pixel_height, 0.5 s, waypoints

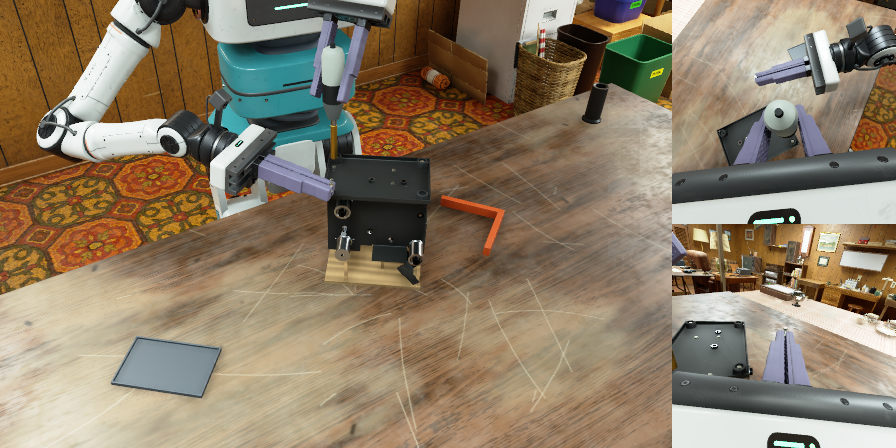R -21 555 777, 91 15 -40, -40 0 -92, 2. L -13 458 909, -25 81 -52, -90 0 43, 37. Base. Camera 798, 0 63 78, 100 1 0

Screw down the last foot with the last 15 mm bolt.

R324188243500500500498 L346087371500503500490 B500500500
